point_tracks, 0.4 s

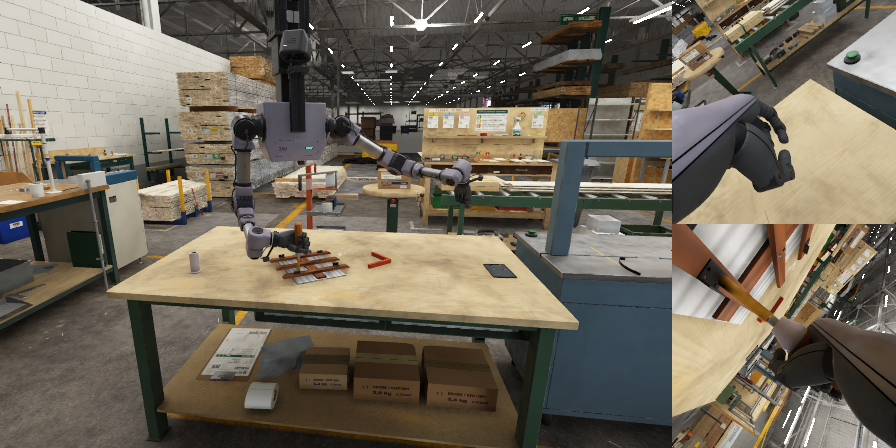R -98 98 1493, 90 22 -37, 40 -11 91, 0, tips 35 62 104, 21 37 69, 5 36 69, -11 31 65, -25 29 62. L 642 -75 1803, 12 98 13, -32 16 -93, 1, tips 16 -35 108, 22 -58 110, 5 -43 74, -11 -40 66, -27 -38 59. Base. Camera 1384, 0 -97 -26
0: (285.3, 240.5, 1.538)
1: (309.5, 247.9, 1.484)
2: (311.8, 247.0, 1.502)
3: (0.035, 0.062, 0.104)
4: (0.021, 0.037, 0.069)
5: (0.005, 0.036, 0.069)
6: (-0.011, 0.031, 0.065)
7: (-0.025, 0.029, 0.062)
10: (465.0, 183.0, 1.787)
11: (466.9, 207.9, 1.793)
12: (466.9, 207.4, 1.813)
13: (0.016, -0.035, 0.108)
14: (0.022, -0.058, 0.110)
15: (0.005, -0.043, 0.074)
16: (-0.011, -0.040, 0.066)
17: (-0.027, -0.038, 0.059)
base: (0.000, 0.000, 0.000)

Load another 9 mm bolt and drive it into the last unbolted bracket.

0: (285.0, 241.5, 1.540)
1: (309.2, 248.5, 1.486)
2: (311.5, 247.7, 1.504)
3: (0.034, 0.065, 0.102)
4: (0.021, 0.047, 0.057)
5: (0.006, 0.046, 0.058)
6: (-0.011, 0.042, 0.052)
7: (-0.026, 0.040, 0.046)
10: (464.9, 183.1, 1.788)
11: (466.9, 207.9, 1.793)
12: (466.8, 207.4, 1.813)
13: (0.016, -0.035, 0.109)
17: (-0.027, -0.038, 0.060)
